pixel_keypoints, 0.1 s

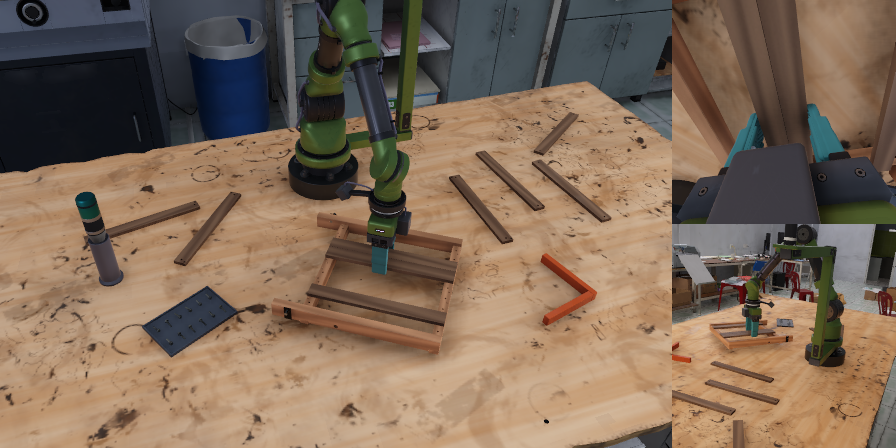R 94 65 1192, 0 77 64, -29 61 -73, 54. Camera 857, 0 -77 -64

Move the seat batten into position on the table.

R541474508540530505536561510
